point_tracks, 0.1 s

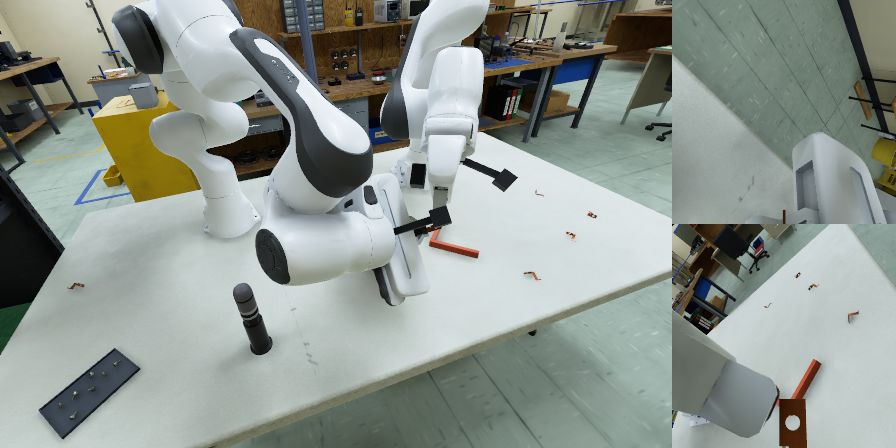R 145 11 540, 79 -10 60, 25 95 -18, 0. L 172 -15 522, -15 99 -5, -32 -10 -94, 14. Camera 1360, -7 -81 -59
0: (367.9, 238.4, 0.468)
1: (416.8, 223.9, 0.541)
2: (420.2, 234.9, 0.538)
10: (446.5, 144.0, 0.528)
11: (437.2, 212.5, 0.506)
12: (437.5, 215.0, 0.538)

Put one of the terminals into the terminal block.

0: (367.8, 238.3, 0.468)
1: (416.8, 223.9, 0.541)
2: (420.2, 234.9, 0.538)
10: (447.7, 135.8, 0.529)
11: (438.5, 203.9, 0.507)
12: (438.7, 206.9, 0.538)
